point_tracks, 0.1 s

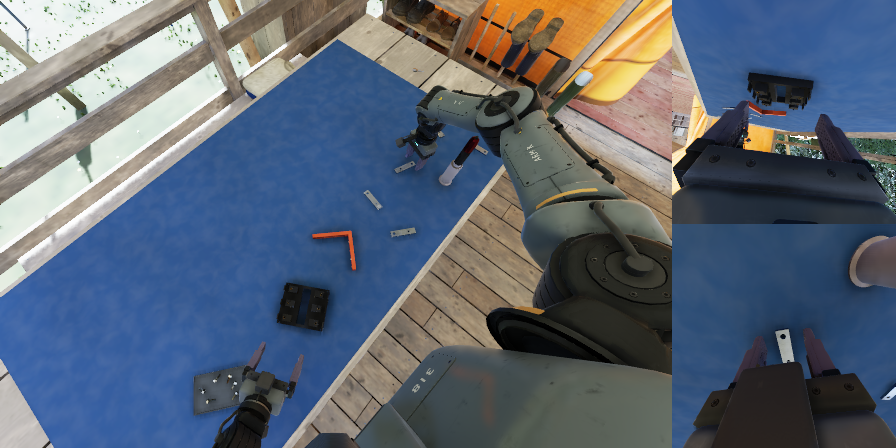R 291 -237 989, 0 37 93, 46 83 -33, 54. L -141 337 683, 21 -42 88, -96 -27 10, 94. Base. Head -43 69. Camera 867, 0 -36 -93
0: (423.2, 137.7, 0.878)
1: (407.9, 151.9, 1.001)
2: (419.0, 166.8, 0.977)
10: (258.1, 401.8, 0.577)
11: (259.2, 347.4, 0.689)
12: (300.9, 361.5, 0.677)
base: (0.000, 0.000, 0.000)
head: (-0.759, 1.200)

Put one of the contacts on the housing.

0: (423.3, 140.1, 0.893)
1: (409.3, 155.2, 1.014)
2: (417.8, 166.7, 0.995)
10: (258.0, 401.7, 0.578)
11: (259.2, 347.3, 0.689)
12: (300.8, 361.4, 0.678)
